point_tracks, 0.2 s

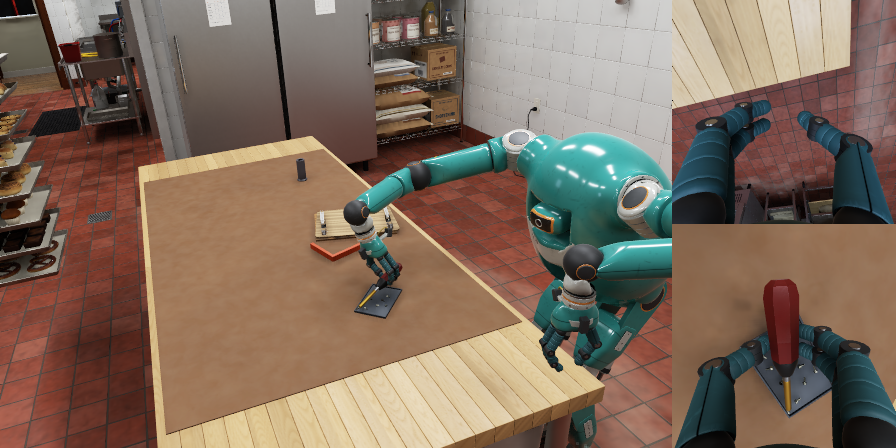R 152 159 1578, 41 81 42, 60 11 -79, 24, tips 0 -21 145, 12 20 146, -12 21 146. L 481 282 1092, 7 89 45, 100 -9 2, 29, tips 0 24 145, 12 -22 146, -12 -23 146. Base. Camera 1669, -7 -89 -45
0: (370.5, 244.2, 1.528)
1: (380.7, 274.7, 1.596)
2: (390.8, 277.4, 1.561)
3: (0.000, -0.021, 0.145)
4: (0.012, 0.020, 0.146)
5: (-0.012, 0.021, 0.146)
10: (574.6, 311.9, 1.039)
11: (578.7, 358.0, 1.093)
12: (555.3, 360.3, 1.092)
13: (0.000, 0.024, 0.145)
14: (0.012, -0.022, 0.146)
15: (-0.012, -0.023, 0.146)
base: (0.000, 0.000, 0.000)

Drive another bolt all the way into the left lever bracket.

0: (370.3, 244.5, 1.524)
1: (382.2, 275.5, 1.586)
2: (388.9, 277.3, 1.563)
3: (0.000, 0.001, 0.135)
4: (0.012, 0.003, 0.139)
5: (-0.012, 0.002, 0.139)
10: (574.7, 311.8, 1.039)
11: (578.7, 357.8, 1.093)
12: (555.3, 360.1, 1.092)
14: (0.012, -0.023, 0.146)
